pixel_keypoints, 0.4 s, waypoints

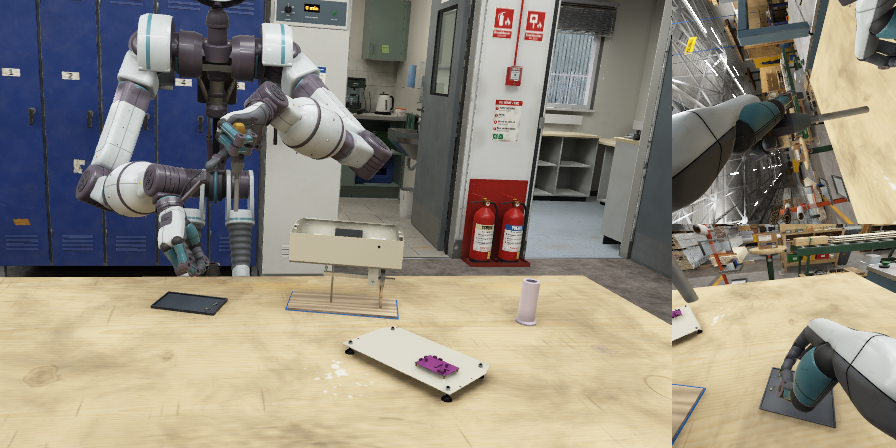R -306 114 1363, 49 86 16, -20 29 -94, 0, tips 24 50 133, 28 66 135, 9 55 83. L -174 -142 1253, 44 62 -65, 81 4 58, 0, tips 85 -118 98, 31 -43 87, 7 -47 76. Base. Camera 532, 6 -97 -24

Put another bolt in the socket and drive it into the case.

R310508482359545488357550488t500502499i501498498m500500501 L370362494391407494383406494t498500501i501500495m500497495 B500500500
